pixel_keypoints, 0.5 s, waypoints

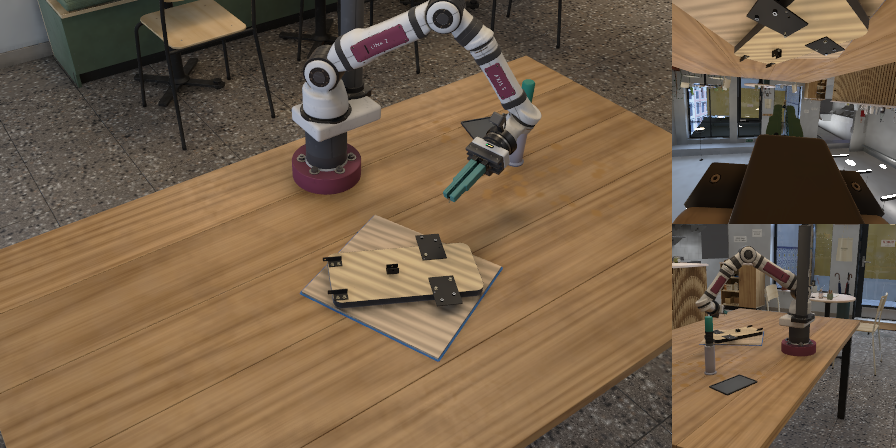R 235 -62 1417, -67 68 -29, 70 44 -56, 6. Camera 1045, 0 -76 -65

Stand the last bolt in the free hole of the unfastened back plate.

R640455538602509539609516541
